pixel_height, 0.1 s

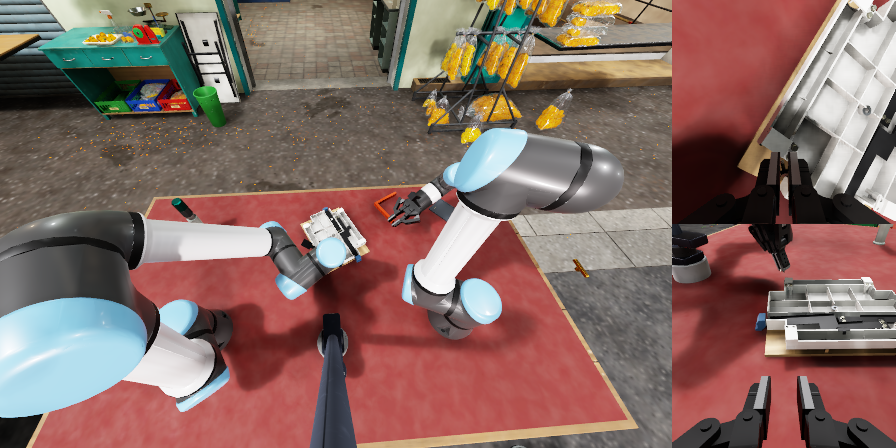R 240 742 521, -78 47 -42, -47 0 88, 20. L -34 762 366, -8 92 39, 46 -31 83, 6. Camera 852, 0 83 56, 100 0 0

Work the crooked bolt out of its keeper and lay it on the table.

R394219111 L321260087504514511498
